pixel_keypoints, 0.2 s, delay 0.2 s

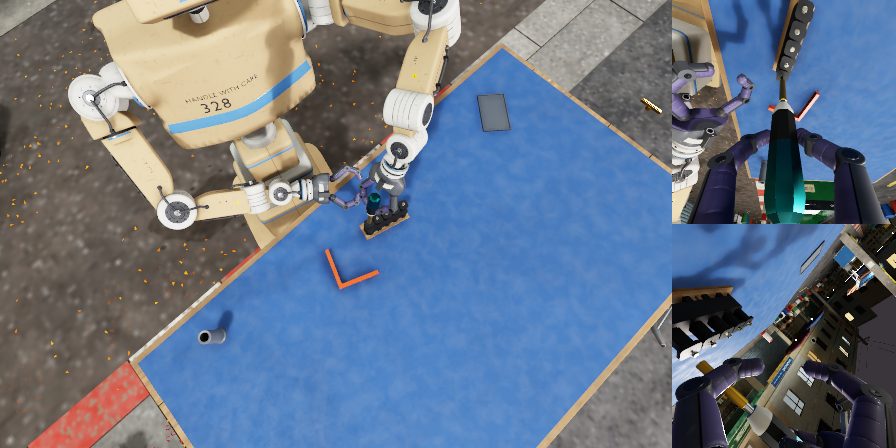R 76 -109 1023, 98 -8 16, 2 -85 -53, 40, tips 0 -29 130, 0 28 131. L 96 -48 918, -21 51 84, 75 63 -20, 23, tips 0 20 146, 0 -20 146. Base. Camera 1136, -5 -28 -96

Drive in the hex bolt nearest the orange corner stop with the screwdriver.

R484446500525454498526430502i500500500 L551430512540477512531467509t500475488i500537480
